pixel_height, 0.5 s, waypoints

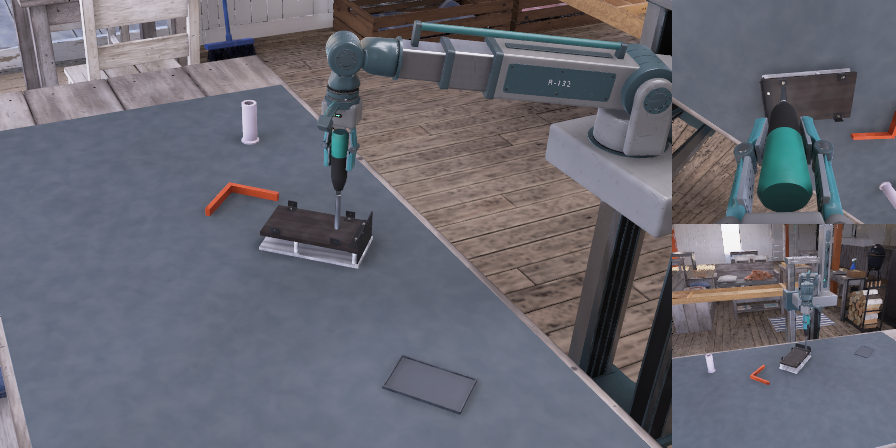R 25 851 1587, -2 100 -2, -95 -1 33, 34. Base. Camera 1097, 1 54 84, 100 -2 0

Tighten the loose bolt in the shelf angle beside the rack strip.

R338171221500500500466 B500500500
